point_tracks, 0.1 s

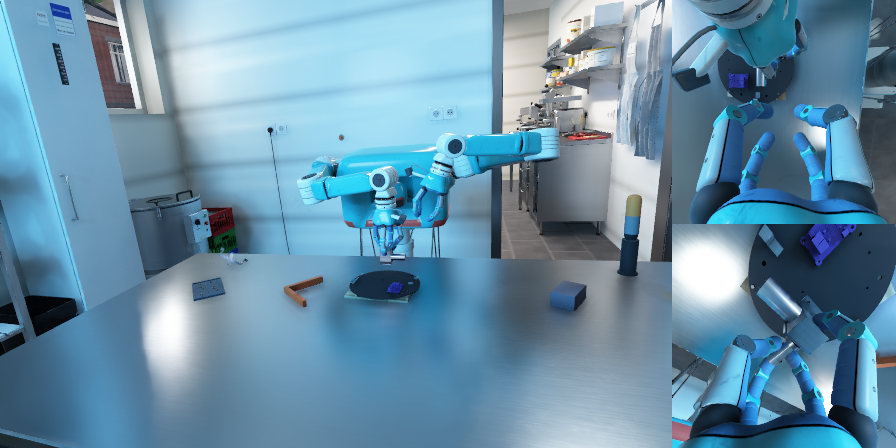R 161 71 1207, 9 96 25, -93 -1 37, 10, tips 0 -12 122, 47 0 123, 0 11 123, -22 0 123. L 264 -27 1173, -30 92 24, -41 -35 84, 36, tips 0 25 123, 25 0 123, 0 -25 123, -25 0 123. Base. Camera 483, -9 -97 -24
0: (384.9, 208.3, 1.177)
1: (391.9, 246.3, 1.202)
2: (382.5, 246.0, 1.213)
3: (0.000, -0.012, 0.122)
4: (0.047, 0.000, 0.123)
5: (0.000, 0.011, 0.123)
6: (-0.022, 0.000, 0.123)
10: (437.8, 175.7, 1.145)
11: (417.8, 210.8, 1.197)
12: (429.1, 217.0, 1.150)
13: (0.000, 0.025, 0.123)
14: (0.025, 0.000, 0.123)
15: (0.000, -0.025, 0.123)
16: (-0.025, 0.000, 0.123)
base: (0.000, 0.000, 0.000)

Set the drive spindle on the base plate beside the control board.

0: (385.8, 215.9, 1.181)
1: (391.1, 253.7, 1.208)
2: (384.7, 253.4, 1.215)
3: (0.000, 0.014, 0.103)
4: (-0.003, 0.004, 0.099)
5: (0.000, -0.030, 0.080)
6: (0.019, 0.004, 0.091)
10: (443.9, 175.8, 1.145)
11: (426.7, 213.0, 1.190)
12: (442.0, 218.0, 1.149)
14: (0.024, 0.000, 0.123)
